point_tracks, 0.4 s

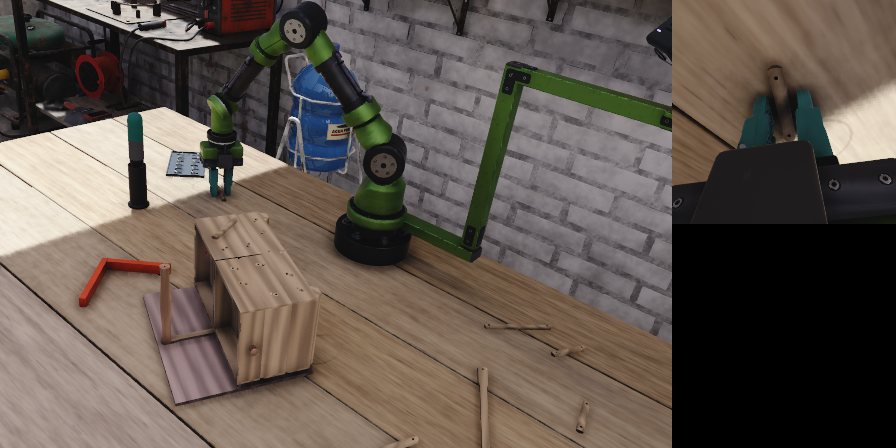R -284 -83 1507, -12 87 49, -92 9 -38, 23. Camera 708, 12 -87 -49
0: (220.7, 143.7, 1.449)
1: (228.0, 188.5, 1.516)
2: (210.6, 189.6, 1.499)

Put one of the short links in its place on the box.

0: (220.9, 145.0, 1.450)
1: (227.2, 189.7, 1.516)
2: (212.1, 190.8, 1.502)
